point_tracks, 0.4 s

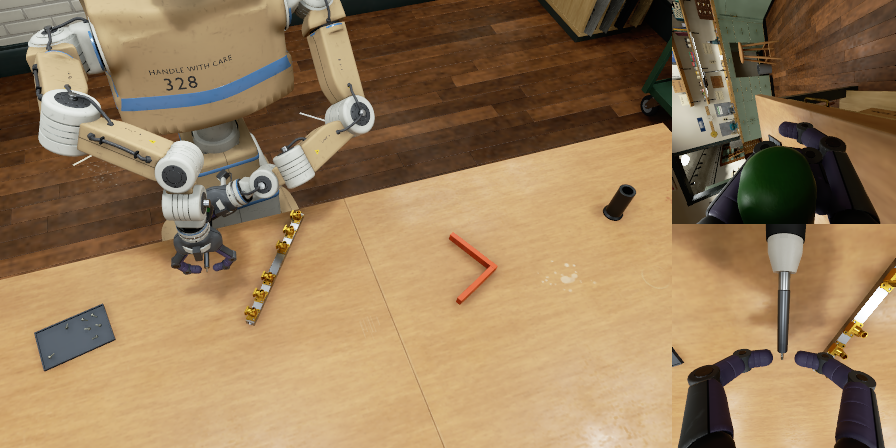R -270 99 1206, -1 58 81, 99 -11 9, 22, tips 0 -20 130, 0 19 131. L -364 -10 1318, -90 36 25, 41 48 77, 0, tips 0 2 140, 0 19 69. Base. Camera 1131, 1 -59 -81
0: (196.4, 238.0, 1.109)
1: (197.2, 271.0, 1.204)
2: (217.3, 268.6, 1.208)
3: (0.000, -0.020, 0.130)
4: (0.000, 0.019, 0.131)
10: (221.5, 199.3, 1.288)
11: (180.3, 220.7, 1.326)
12: (174.9, 216.5, 1.310)
13: (0.000, 0.002, 0.140)
14: (0.000, 0.019, 0.069)
base: (0.000, 0.000, 0.000)

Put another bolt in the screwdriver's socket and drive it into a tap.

0: (192.4, 241.2, 1.105)
1: (197.8, 272.6, 1.204)
2: (217.7, 270.5, 1.204)
4: (0.000, 0.019, 0.130)
10: (227.8, 176.0, 1.287)
11: (184.3, 197.9, 1.317)
12: (179.5, 194.7, 1.299)
13: (0.000, -0.004, 0.138)
14: (-0.002, -0.011, 0.020)
